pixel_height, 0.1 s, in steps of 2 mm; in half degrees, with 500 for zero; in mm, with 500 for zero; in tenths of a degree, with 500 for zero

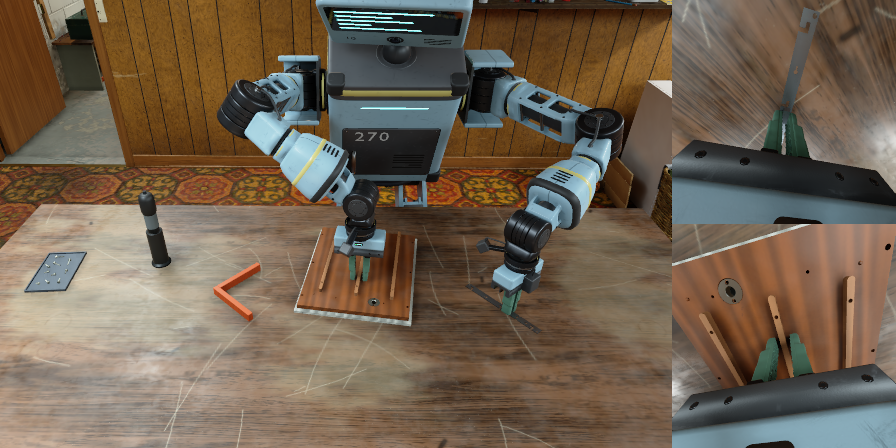R 52 794 953, 0 100 1, -99 0 17, 18. L 385 813 860, 1 100 0, 79 -1 62, 7. Base. Camera 1587, 0 56 83, 100 0 0

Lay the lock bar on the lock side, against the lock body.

R358272399 L509304390500500500493
